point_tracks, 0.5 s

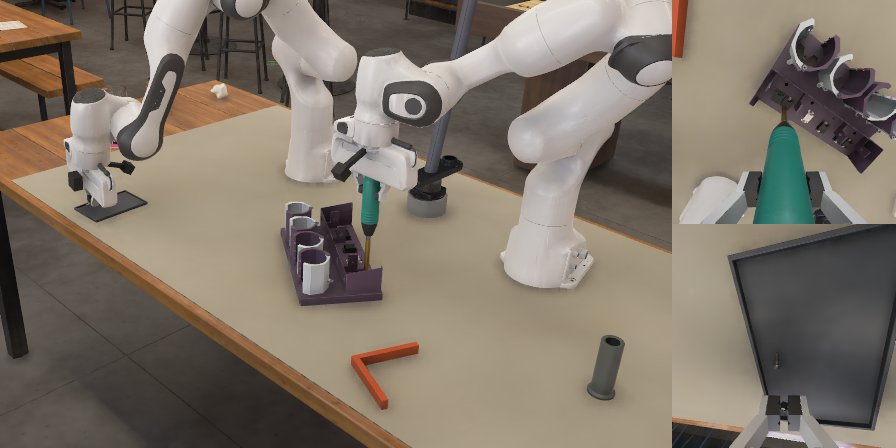R -597 -62 1940, -15 81 57, 62 52 -58, 6. L 71 -67 1589, -5 89 45, -72 -34 61, 36. Camera 888, 4 -89 -46
0: (90.4, 155.7, 1.872)
1: (89.1, 195.0, 1.948)
2: (93.8, 200.4, 1.932)
10: (374.7, 133.4, 1.535)
11: (360.3, 185.4, 1.606)
12: (380.9, 194.2, 1.572)

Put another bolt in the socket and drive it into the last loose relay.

0: (93.4, 159.1, 1.872)
1: (92.2, 198.3, 1.948)
2: (96.7, 203.5, 1.933)
10: (374.7, 132.8, 1.535)
11: (362.0, 185.6, 1.603)
12: (379.1, 192.9, 1.575)
